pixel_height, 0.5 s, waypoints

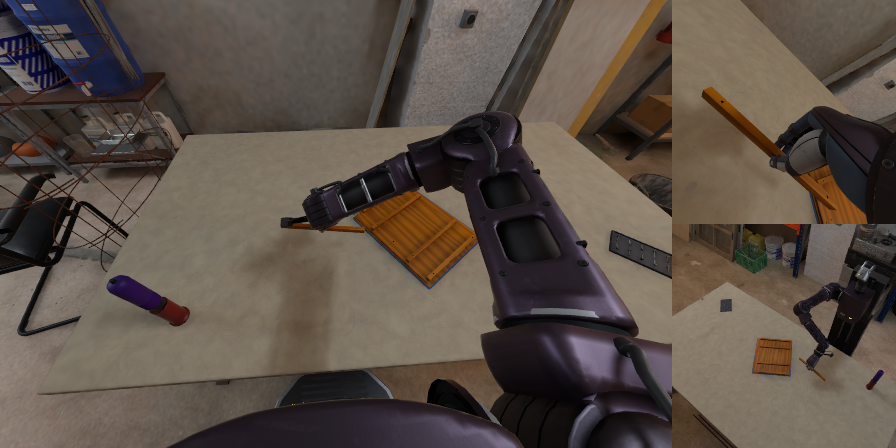R -38 506 382, 0 100 0, 1 0 100, 7, tips 12 27 105, 18 47 106, 3 48 105, -11 46 102, -23 42 92. Base. Head -4 53. Camera 601, 0 79 61, 100 0 0

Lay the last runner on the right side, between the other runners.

R372203140500468500493t500506498i500496499m500500500r500499499l500500500 B500500500
